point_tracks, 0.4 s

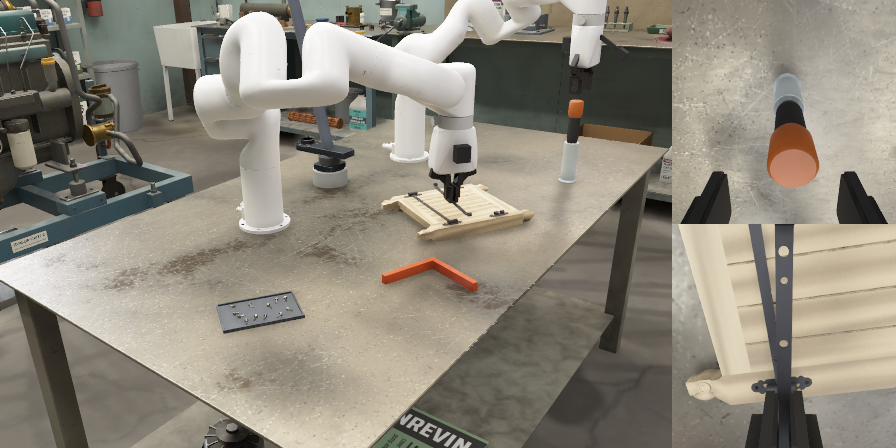R 263 -75 1402, 3 92 39, 98 -11 19, 6. L 648 -371 1636, 3 92 39, -64 32 -70, 62. Camera 596, -3 -92 -39
0: (453.4, 138.4, 1.355)
1: (445.6, 190.4, 1.400)
2: (456.3, 189.3, 1.405)
10: (585.5, 35.8, 1.589)
11: (574.0, 85.4, 1.607)
12: (585.2, 80.4, 1.664)

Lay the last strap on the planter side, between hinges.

0: (467.3, 130.3, 1.433)
1: (461.0, 179.9, 1.477)
2: (468.6, 178.8, 1.482)
10: (585.5, 35.8, 1.589)
11: (574.1, 85.4, 1.607)
12: (585.3, 80.4, 1.665)
